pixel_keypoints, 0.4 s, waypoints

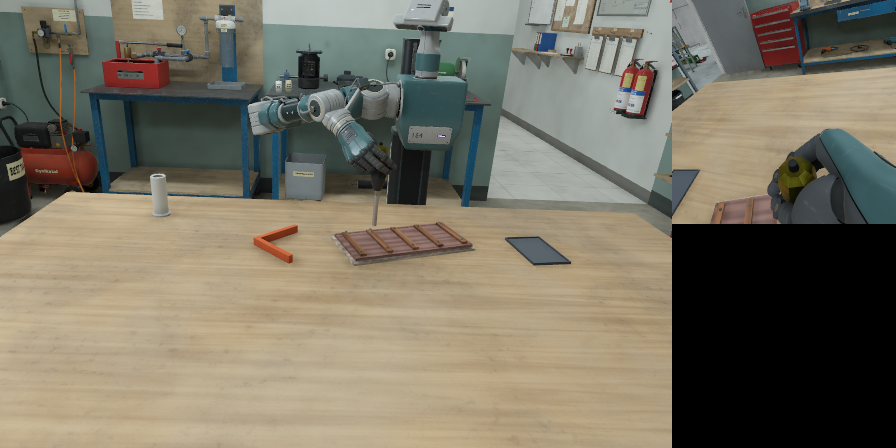R 127 -135 1204, 72 63 29, 0 42 -91, 0, tips 14 40 122, 23 49 124, 6 50 123, -10 44 55, -22 42 51. Base. Camera 527, 4 -92 -38

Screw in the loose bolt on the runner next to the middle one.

R516362500552412500552416500t500530485i497488494m499485489r500499501l501499500 B500500500
